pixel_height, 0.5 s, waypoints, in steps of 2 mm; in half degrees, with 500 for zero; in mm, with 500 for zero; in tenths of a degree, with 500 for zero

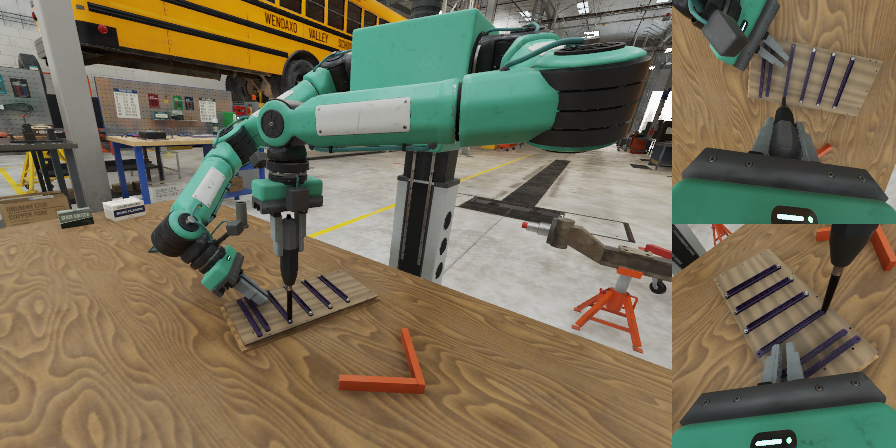R -147 365 556, 70 71 10, 14 0 -99, 8. L -76 218 495, 0 100 -1, 83 0 56, 30. Base. Camera 1155, 1 33 94, 100 -4 0

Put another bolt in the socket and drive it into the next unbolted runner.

R259297394500500500501 L288249465500500500490 B500500500
